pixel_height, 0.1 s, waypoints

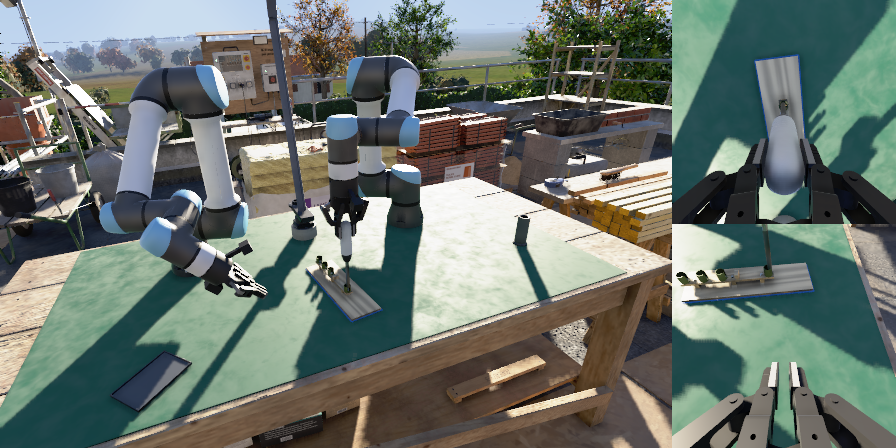R -229 551 794, 65 72 24, 35 0 -94, 10. L 3 450 919, 0 100 -3, -94 -1 -35, 32. Camera 676, -2 43 90, 100 5 0

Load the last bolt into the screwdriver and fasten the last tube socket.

R256289125500499500500 L344228224500500500490
